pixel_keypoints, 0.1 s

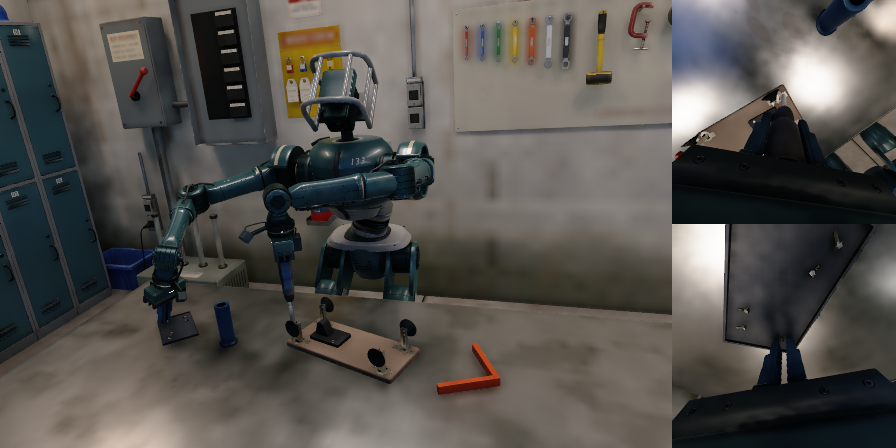R -496 268 1409, -20 85 48, -52 32 -79, 9. L -120 138 1195, 8 94 32, -17 -30 94, 36. Base. Camera 677, -10 -94 -32

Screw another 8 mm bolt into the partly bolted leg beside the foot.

R330588500333633502324642497 L445515500451580486450585514
